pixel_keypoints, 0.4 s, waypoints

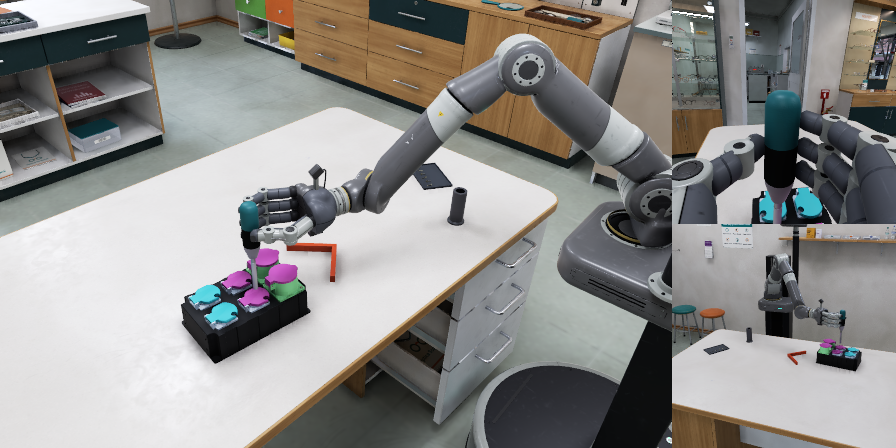R -161 5 1127, -87 28 -41, -50 -50 71, 30, tips 0 -30 176, 30 23 178, 0 23 178, -30 23 178. Base. Camera 915, 1 -82 -57

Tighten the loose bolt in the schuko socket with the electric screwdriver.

R456479505405510510398497500t500524492i500487495m500487496r500486495
